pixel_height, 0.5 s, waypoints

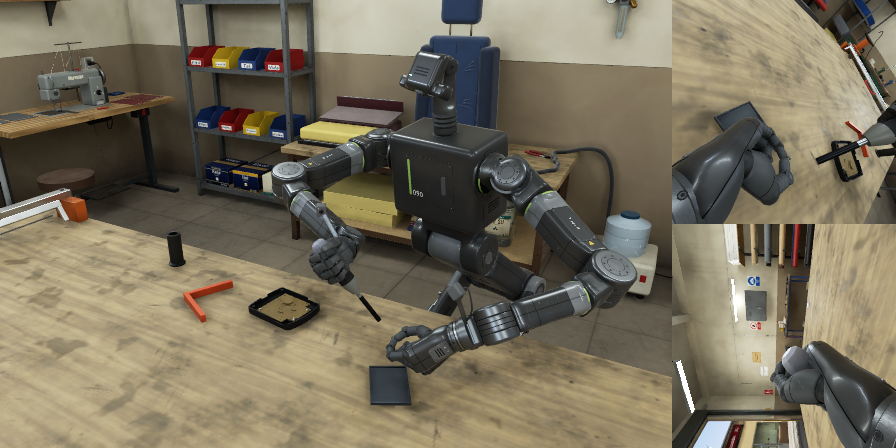R 0 470 980, 36 -51 -78, -77 31 -56, 0, tips 35 64 103, 20 37 69, 5 36 69, -9 31 65, -21 30 63. L 107 672 973, -56 30 77, 64 -43 64, 0, tips 18 -39 106, 19 -52 108, 7 -45 63, -10 -43 56, -22 -42 51. Base. Camera 734, -1 39 92, 100 2 0

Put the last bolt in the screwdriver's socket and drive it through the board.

R340252264500500500500t499502498i501509488m500508491r498512488l499511483 L391333066519527499500t500495498i501505497m500500500r500500500l500500500 B500500500
